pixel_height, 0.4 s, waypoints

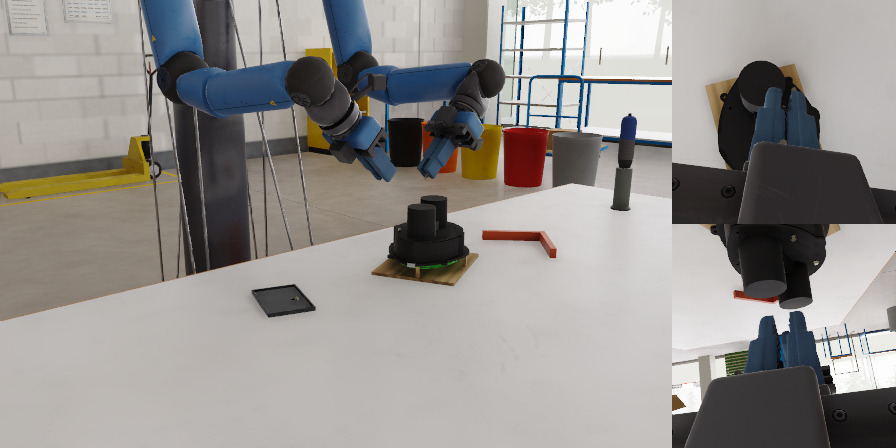R 81 193 1099, 54 70 46, -65 -1 76, 11. L 169 203 1173, -54 71 -45, -64 0 77, 6. Base. Camera 389, 0 25 97, 100 1 0

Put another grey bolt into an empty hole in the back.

R382170196500500500500 L427168186500500500494 B500499500
